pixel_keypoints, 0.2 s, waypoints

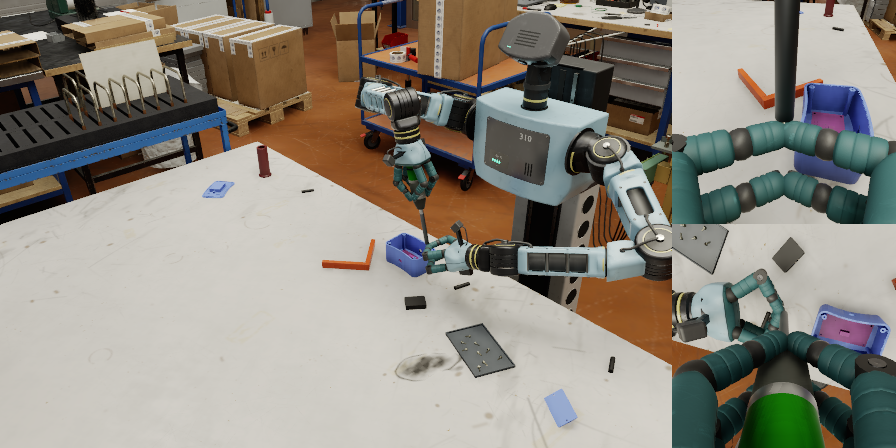R 198 -73 1405, 22 91 35, -70 -10 70, 0, tips 20 -5 126, 19 9 129, -19 12 130, -19 -13 130. L 228 73 1468, -69 -3 72, 67 -41 62, 0, tips 19 5 109, 19 -5 109, -19 -6 109, -19 6 109. Base. Camera 929, -6 -86 -51

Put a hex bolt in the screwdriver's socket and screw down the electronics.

R572382500584453499577452499t498514491i500470479m500468478r500534477 L629547500t500504500i500496500m500496500r500504500 B500500500
